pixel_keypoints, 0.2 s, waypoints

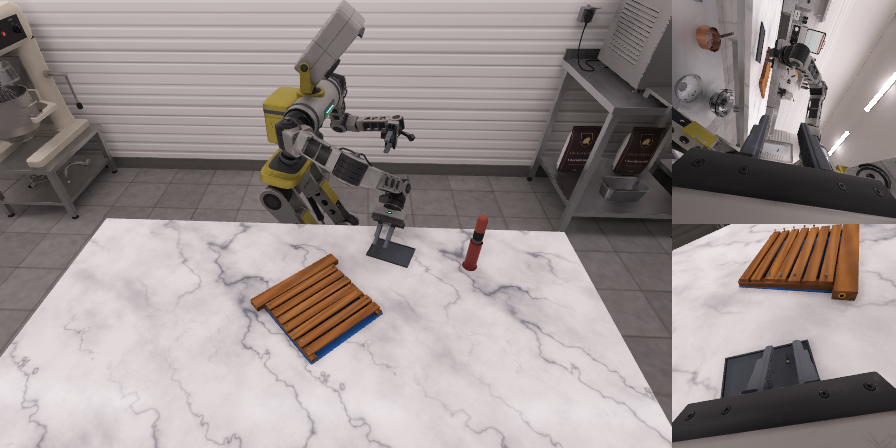R 150 66 1364, -34 93 -14, -90 -27 34, 26. L 211 -325 1671, -32 62 -72, -1 -76 -65, 40. Base. Camera 987, -1 -76 -65

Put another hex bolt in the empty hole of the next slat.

R554482506549533505537527505 L556362500 B500500500
